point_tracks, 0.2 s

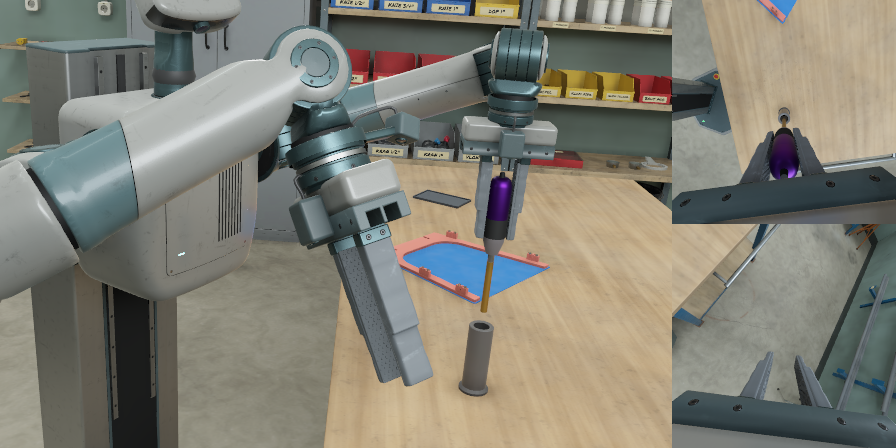R 55 120 617, 33 95 -2, 35 -14 -93, 39. L 240 8 1108, -6 94 34, 100 7 -3, 34. Base. Camera 632, 6 -94 -33
0: (353.9, 230.5, 0.620)
1: (385.9, 364.1, 0.645)
2: (416.2, 366.8, 0.590)
10: (504.5, 151.3, 1.068)
11: (511.7, 229.7, 1.108)
12: (475.9, 227.2, 1.109)
base: (0.000, 0.000, 0.000)

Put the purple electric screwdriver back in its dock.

0: (353.9, 230.4, 0.620)
1: (385.9, 364.0, 0.645)
2: (416.2, 366.7, 0.590)
10: (502.4, 167.4, 1.075)
11: (498.3, 243.9, 1.116)
12: (485.1, 242.9, 1.117)
